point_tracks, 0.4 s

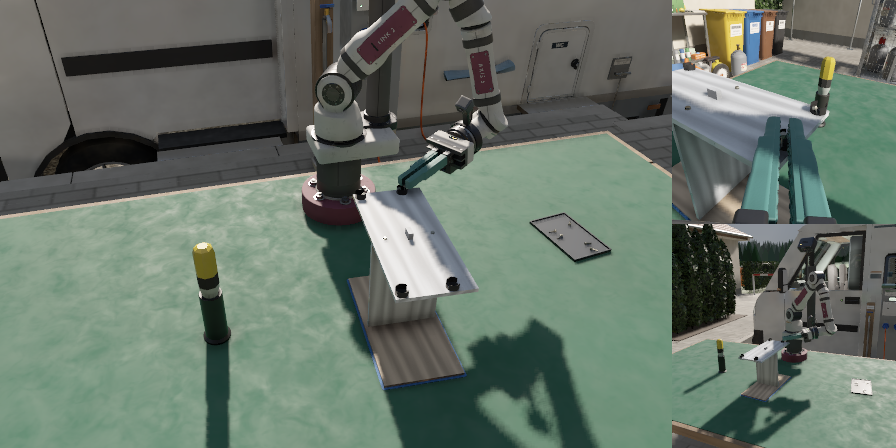R 127 -77 1016, -72 52 -46, -68 -40 61, 6. Camera 745, 0 -81 -58
0: (449.7, 148.0, 1.072)
1: (412.9, 181.8, 1.008)
2: (401.6, 176.5, 1.024)

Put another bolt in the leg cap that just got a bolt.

0: (449.7, 148.0, 1.072)
1: (416.1, 183.3, 1.004)
2: (398.4, 175.1, 1.029)
